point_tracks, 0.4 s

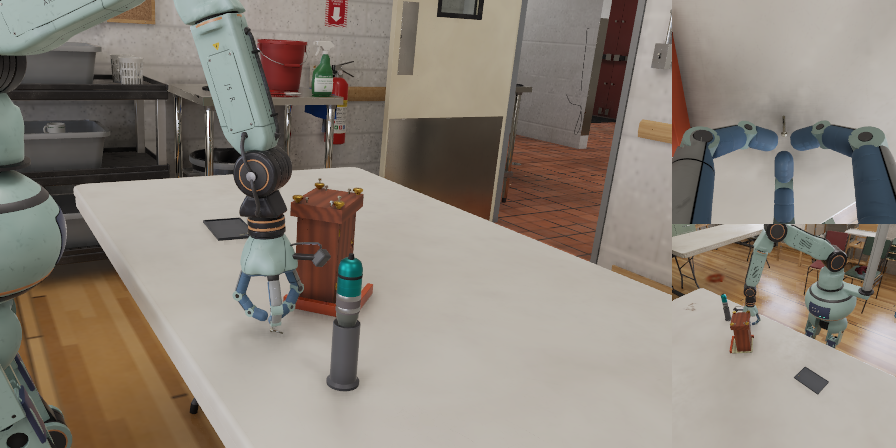R -105 160 1067, 3 96 27, -71 21 -67, 15, tips 0 -15 132, 13 8 132, -13 8 133. Base. Camera 494, 6 -95 -29
0: (267.3, 250.4, 1.035)
1: (279.6, 316.3, 1.079)
2: (263.2, 322.8, 1.055)
3: (0.000, -0.015, 0.132)
4: (0.013, 0.008, 0.132)
5: (-0.013, 0.008, 0.133)
base: (0.000, 0.000, 0.000)

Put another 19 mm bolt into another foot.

0: (267.1, 259.5, 1.038)
1: (279.7, 324.2, 1.083)
2: (263.6, 331.4, 1.059)
4: (0.013, 0.007, 0.132)
5: (-0.014, 0.008, 0.132)
